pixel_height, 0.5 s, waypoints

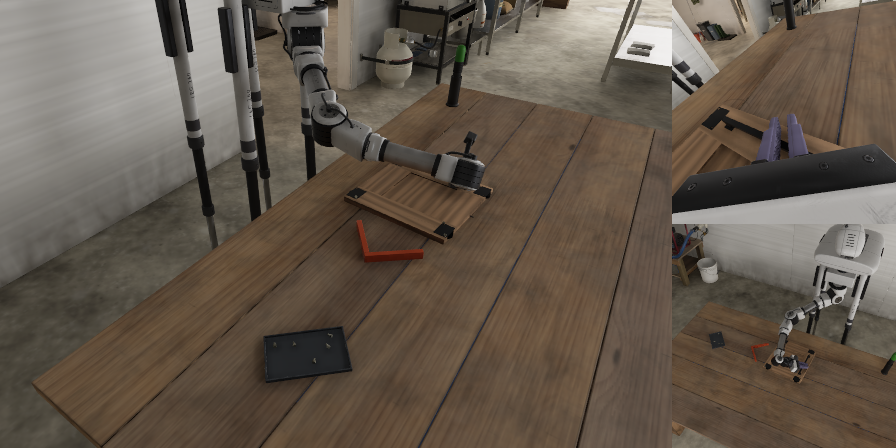R 319 633 1103, 6 44 90, 100 0 -7, 11. Base. Camera 672, 0 60 80, 100 0 0

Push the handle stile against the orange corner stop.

R449168038499500500501 B501482500
